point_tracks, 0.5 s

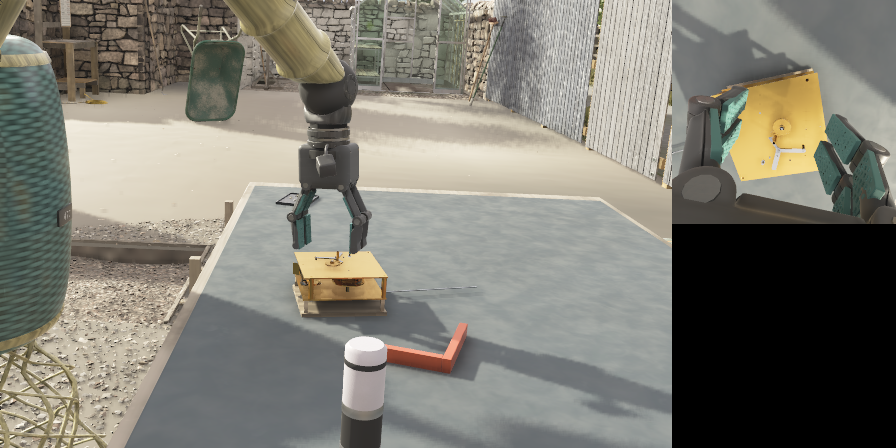R -10 24 1137, 1 98 22, -94 -7 33, 78. Camera 428, 5 -96 -26
0: (328.0, 161.0, 1.111)
1: (359.3, 241.2, 1.121)
2: (299.0, 236.5, 1.153)

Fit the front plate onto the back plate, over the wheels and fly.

0: (328.5, 150.4, 1.106)
1: (366.5, 231.6, 1.113)
2: (293.2, 226.3, 1.152)
